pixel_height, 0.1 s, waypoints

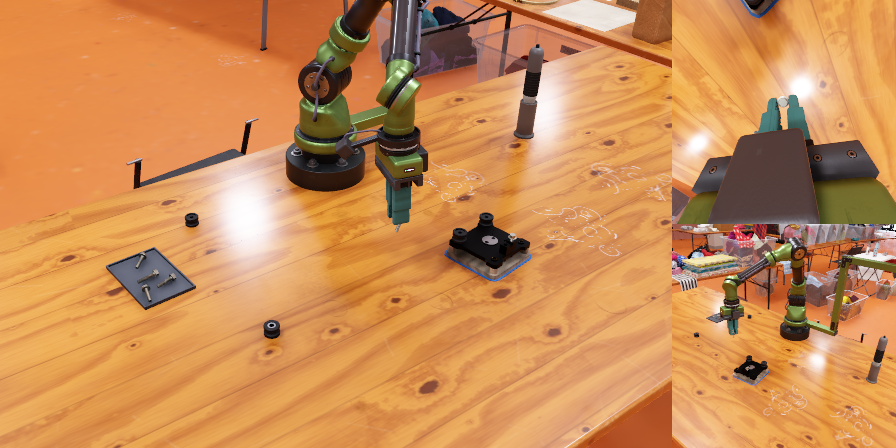R 113 695 1114, 5 100 0, 29 -2 -96, 14. Camera 815, 1 54 84, 100 -1 0

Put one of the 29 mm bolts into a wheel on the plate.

R426206120504503484486
